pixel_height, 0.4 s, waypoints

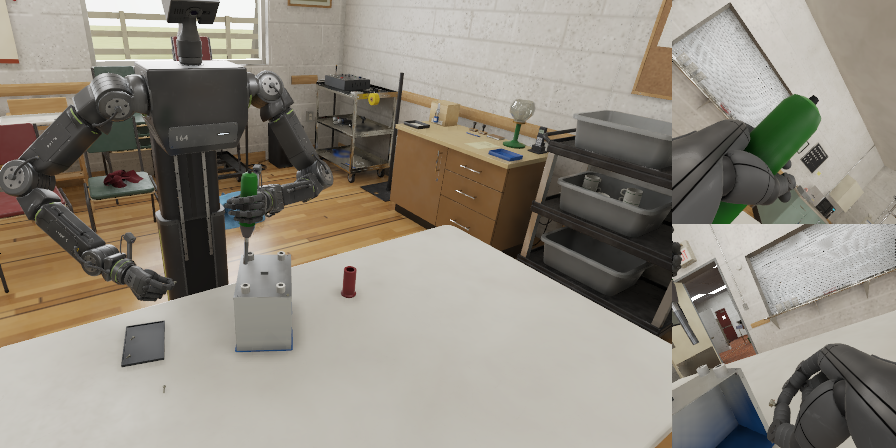R -363 634 901, 89 39 25, 33 -18 -93, 0, tips 15 34 89, 17 44 91, 5 38 53, -8 36 48, -18 35 43. L -210 389 878, -73 -19 -66, -69 21 70, 0, tips 14 -45 102, 17 -65 105, 4 -38 104, -10 -50 102, -23 -50 91. Base. Camera 791, 2 44 90, 100 -5 0

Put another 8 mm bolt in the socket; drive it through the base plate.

R175283164526509470500t500504498i500496498r500500500l500500500 L183185425495516513500t499474485i500508500m501513493r500500500l501501500 B500500500
